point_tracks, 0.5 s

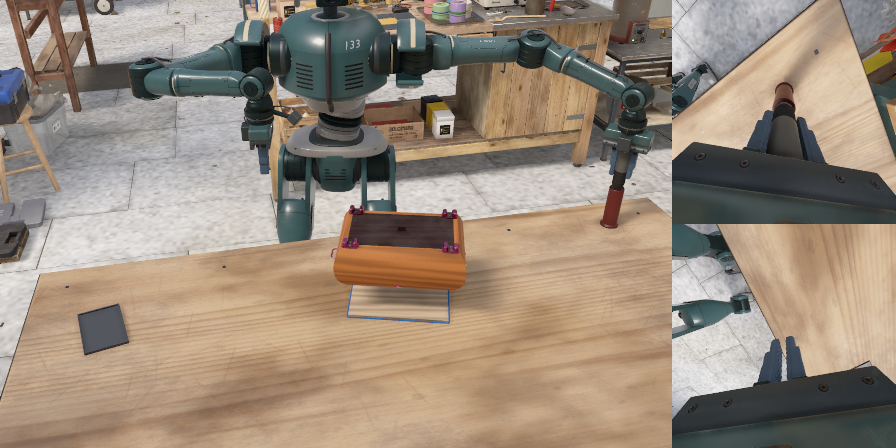R -171 -136 1600, 3 85 53, 1 53 -85, 8. L 754 -138 1765, 2 85 53, 81 30 -51, 32. Base. Camera 994, -3 -85 -53
0: (259.4, 119.9, 1.537)
1: (264.3, 163.8, 1.612)
2: (263.4, 169.2, 1.588)
10: (629.5, 128.9, 1.702)
11: (630.0, 173.3, 1.752)
12: (609.9, 168.2, 1.778)
base: (0.000, 0.000, 0.000)

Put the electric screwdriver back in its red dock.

0: (259.6, 119.9, 1.537)
1: (264.5, 163.8, 1.612)
2: (263.6, 169.3, 1.587)
10: (629.5, 129.1, 1.702)
11: (634.5, 174.5, 1.747)
12: (605.7, 167.3, 1.784)
